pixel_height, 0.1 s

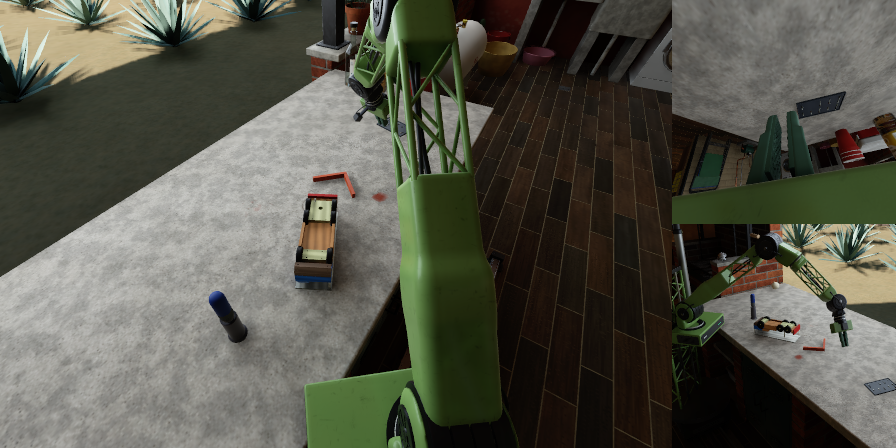R 187 604 1068, 37 86 36, -68 -1 73, 10. Base. Head -8 48. Camera 740, 0 74 67, 100 0 0

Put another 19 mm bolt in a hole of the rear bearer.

R388120124510496490500 E500500
